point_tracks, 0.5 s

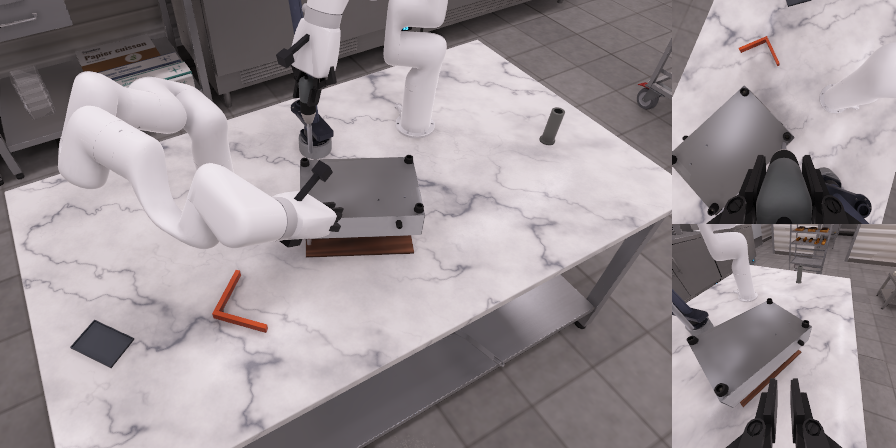R -13 -23 1032, 55 -9 83, 74 50 -45, 13. L -64 -296 1162, -23 81 54, -75 -50 43, 36. Camera 1049, 0 -66 -75
0: (290.3, 216.3, 0.933)
1: (322.1, 207.5, 1.040)
2: (334.4, 215.7, 1.025)
10: (317.7, 36.2, 1.098)
11: (297.3, 85.4, 1.174)
12: (315.5, 95.2, 1.150)

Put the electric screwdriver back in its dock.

0: (243.4, 217.2, 0.907)
1: (271.2, 210.4, 1.028)
2: (298.9, 231.9, 0.990)
10: (356.0, 22.1, 1.119)
11: (343.7, 76.8, 1.181)
12: (351.9, 78.7, 1.176)
